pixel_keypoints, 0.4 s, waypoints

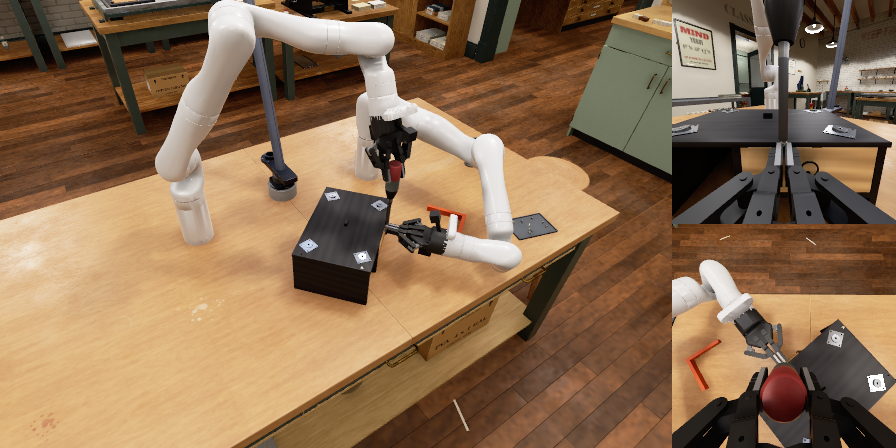R 146 -135 1078, 19 91 37, -83 35 -42, 36. L 163 15 1201, -96 -25 15, 28 -63 72, 2. Camera 932, 2 -75 -66

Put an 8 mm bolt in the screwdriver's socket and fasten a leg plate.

R549353504562419502549427506 L598522499557501501556510496
